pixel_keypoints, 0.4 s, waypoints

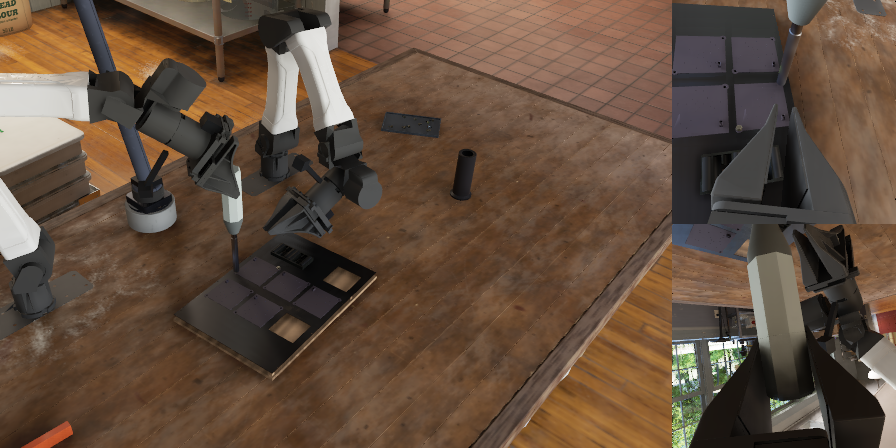R -178 -62 1192, 74 40 54, -24 -59 77, 34. L -122 6 1307, -69 71 -15, -63 -49 60, 12. Camera 883, 4 -80 -60

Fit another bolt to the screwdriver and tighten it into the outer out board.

R335397500397454503394434497 L479437500
